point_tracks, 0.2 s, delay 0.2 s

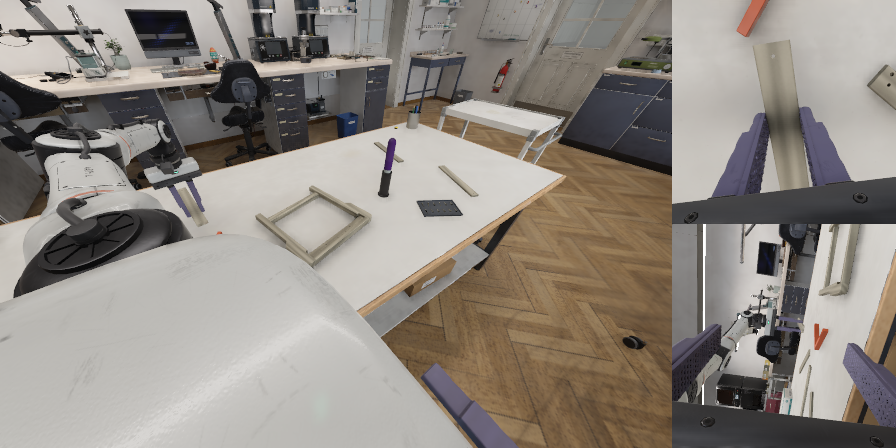R 112 225 296, -57 -55 61, 0 74 67, 128. L -479 -46 757, 0 74 67, -76 43 -49, 33. Base. Head 55 42. Camera 1305, 0 -74 -67
0: (516.7, 515.9, 0.223)
1: (436.9, 377.5, 0.247)
2: (407.9, 404.8, 0.346)
10: (176.8, 178.1, 0.677)
11: (184.9, 212.5, 0.744)
12: (201.6, 206.2, 0.770)
base: (0.000, 0.000, 0.000)
head: (0.961, 0.733)

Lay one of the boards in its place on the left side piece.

0: (516.6, 516.1, 0.223)
1: (436.8, 377.6, 0.247)
2: (407.8, 404.9, 0.346)
10: (187.9, 178.1, 0.676)
11: (195.9, 212.2, 0.744)
12: (210.5, 206.6, 0.767)
